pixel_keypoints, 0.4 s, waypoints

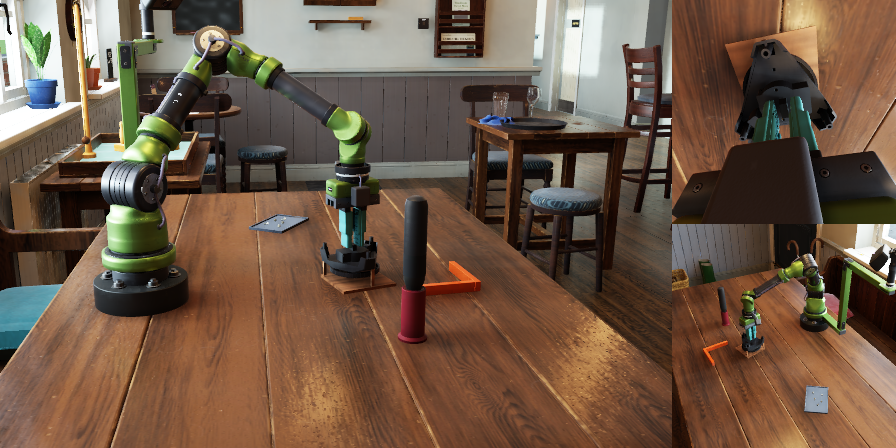R 33 32 1448, 1 97 25, -91 11 -40, 16. Camera 489, 0 -97 -26

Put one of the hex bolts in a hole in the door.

R509420519517506519502509518
